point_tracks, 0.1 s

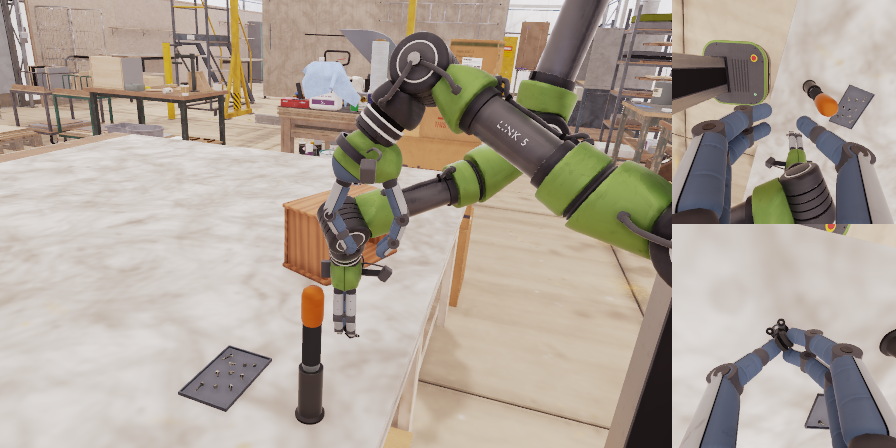R 19 196 927, 0 96 27, -10 27 -96, 2, tips 0 -11 146, 12 12 147, -12 5 145. L 42 27 659, 1 96 29, -99 -3 14, 26, tips 0 22 145, 12 -21 146, -12 -21 147. Base. Camera 565, 4 -93 -35
0: (345.2, 266.7, 0.894)
1: (345.3, 322.5, 0.937)
2: (344.5, 327.9, 0.916)
3: (0.000, -0.011, 0.146)
4: (0.012, 0.012, 0.147)
5: (-0.012, 0.005, 0.145)
10: (366.3, 154.8, 0.624)
11: (348.7, 241.9, 0.662)
12: (382.4, 243.1, 0.656)
13: (0.000, 0.022, 0.145)
14: (0.012, -0.021, 0.146)
15: (-0.012, -0.021, 0.147)
base: (0.000, 0.000, 0.000)

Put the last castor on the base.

0: (343.8, 261.9, 0.896)
1: (344.0, 318.1, 0.938)
2: (343.2, 322.9, 0.919)
3: (0.000, -0.007, 0.144)
4: (0.012, 0.005, 0.144)
10: (366.3, 154.8, 0.624)
11: (348.6, 241.9, 0.662)
12: (382.5, 243.1, 0.656)
14: (0.012, -0.020, 0.147)
